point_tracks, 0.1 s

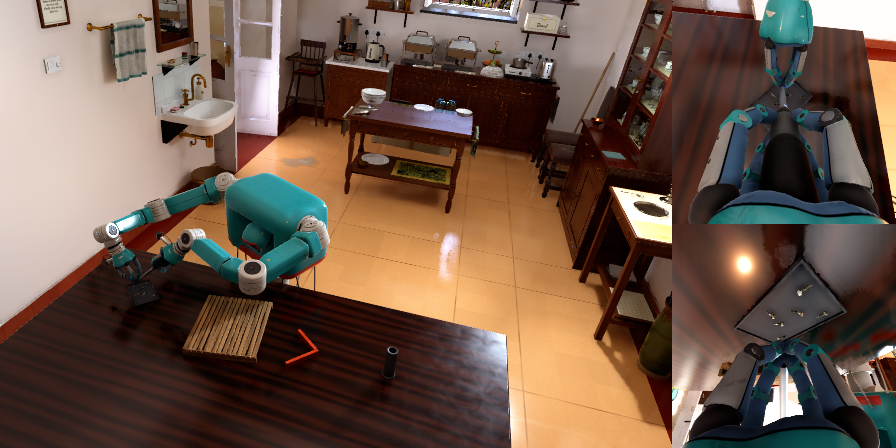R -792 215 2016, 41 85 33, 79 -51 33, 0, tips 0 -6 124, 6 0 124, 0 5 123, -5 0 123. L -674 153 1950, -73 48 49, -31 -87 39, 22, tips 0 20 123, 19 0 123, 0 -16 122, -16 0 122. Base. Camera 2069, 8 -87 -49
0: (118.5, 252.2, 1.977)
1: (132.8, 278.7, 2.013)
2: (137.4, 276.0, 2.020)
3: (0.000, -0.006, 0.124)
4: (0.006, 0.000, 0.124)
5: (0.000, 0.005, 0.123)
6: (-0.005, 0.000, 0.123)
10: (177.2, 248.8, 1.891)
11: (158.2, 258.0, 1.958)
12: (160.1, 268.0, 1.942)
13: (0.000, 0.020, 0.123)
14: (0.019, 0.000, 0.123)
15: (0.000, -0.016, 0.122)
16: (-0.016, 0.000, 0.122)
base: (0.000, 0.000, 0.000)

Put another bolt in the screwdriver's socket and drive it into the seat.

0: (118.5, 252.1, 1.977)
1: (132.8, 278.7, 2.013)
2: (137.5, 275.9, 2.020)
3: (0.000, 0.008, 0.115)
4: (-0.014, 0.000, 0.112)
5: (0.000, -0.013, 0.111)
6: (0.012, 0.000, 0.112)
10: (177.4, 248.6, 1.891)
11: (158.7, 259.5, 1.955)
12: (160.0, 266.1, 1.944)
13: (-0.001, -0.002, 0.110)
14: (-0.013, -0.003, 0.100)
15: (-0.005, 0.013, 0.101)
16: (0.015, -0.003, 0.099)
